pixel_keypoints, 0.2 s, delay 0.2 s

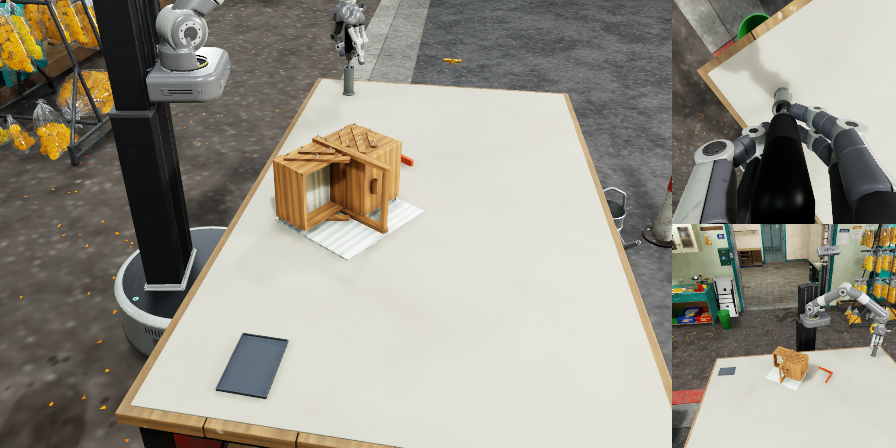R 42 -631 2214, 0 84 55, 73 37 -57, 21, tips 0 -24 175, 30 15 177, 0 20 177, -30 95 176. Base. Camera 855, 0 -84 -55

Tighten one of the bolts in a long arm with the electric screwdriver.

R510164483507215482513217486t500523491i500484493m500482494r500500500 B500500500
